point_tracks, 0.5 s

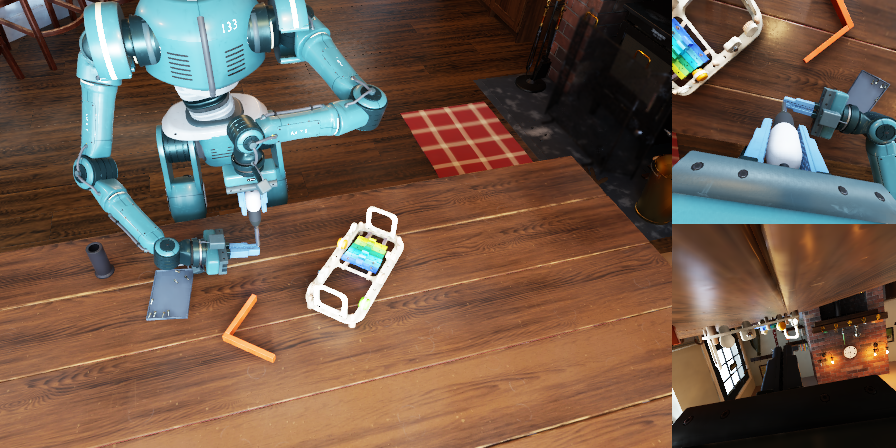R -204 64 1329, 94 -3 34, -26 -70 66, 2. L -189 -38 1224, -3 69 72, -97 17 -20, 34. Base. Camera 1074, 2 -69 -72
0: (204.3, 250.9, 1.289)
1: (254.1, 251.7, 1.322)
2: (252.7, 245.3, 1.336)
10: (248.1, 166.6, 1.137)
11: (241.1, 208.3, 1.219)
12: (264.6, 204.5, 1.230)
base: (0.000, 0.000, 0.000)

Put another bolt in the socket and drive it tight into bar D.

0: (204.3, 250.8, 1.289)
1: (254.0, 251.4, 1.322)
2: (252.7, 245.4, 1.336)
10: (247.5, 166.5, 1.138)
11: (248.3, 206.1, 1.225)
12: (256.9, 206.8, 1.224)
